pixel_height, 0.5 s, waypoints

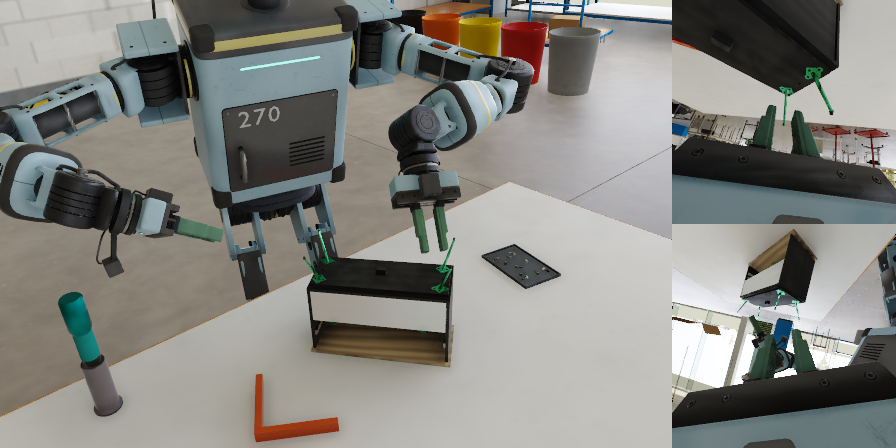R -231 437 796, 81 51 31, -54 42 73, 22. L 130 502 828, 8 76 -65, 98 4 17, 22. Base. Camera 716, -3 48 88, 100 7 0

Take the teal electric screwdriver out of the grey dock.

R182236290461476514548 L433244214501499501500 B500500500
